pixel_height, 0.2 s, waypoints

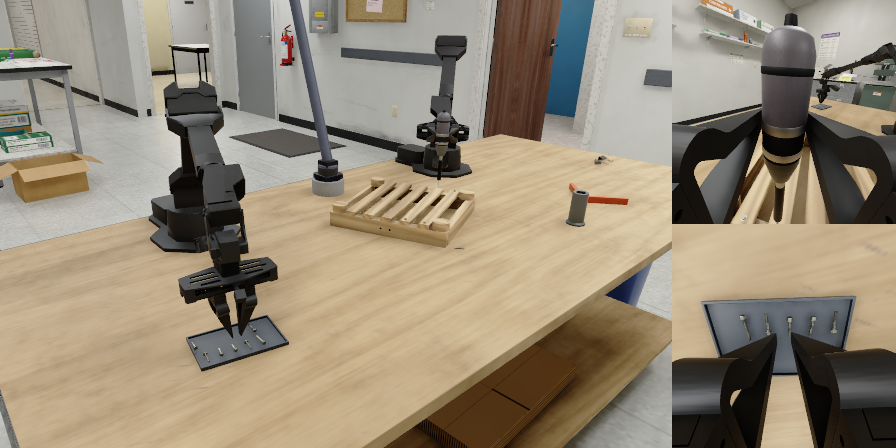R -165 475 720, 1 100 1, -86 1 -51, 13. L 294 309 1415, -20 -8 -98, -98 0 20, 35. Camera 512, 0 37 93, 100 0 0

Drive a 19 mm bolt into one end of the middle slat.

R232332031498501501500 L441135203500500500490
